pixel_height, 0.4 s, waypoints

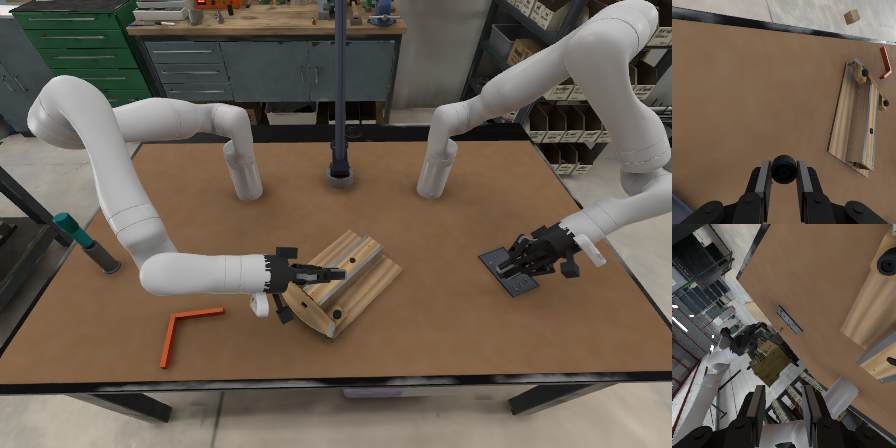R -7 558 339, 91 34 22, -40 72 56, 31. L 429 634 400, -68 72 -15, -73 -63 27, 21. Camera 772, 0 76 65, 100 0 0

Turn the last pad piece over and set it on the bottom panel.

R357273221500499477500 L460268170468514545496
